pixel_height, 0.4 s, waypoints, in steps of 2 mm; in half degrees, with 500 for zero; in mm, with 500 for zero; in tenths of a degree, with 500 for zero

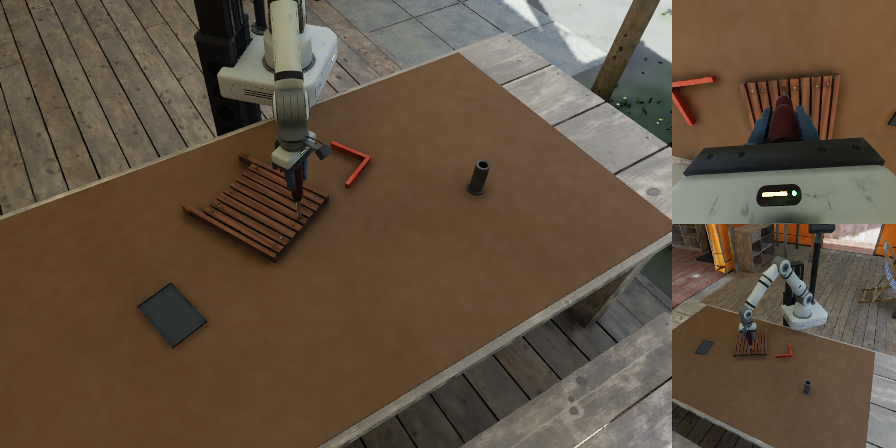R -90 914 862, 0 100 1, -55 0 -84, 34. Base. Camera 1849, 0 78 62, 100 -1 0

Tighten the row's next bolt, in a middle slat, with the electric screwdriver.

R293182466506500496466 B500500500
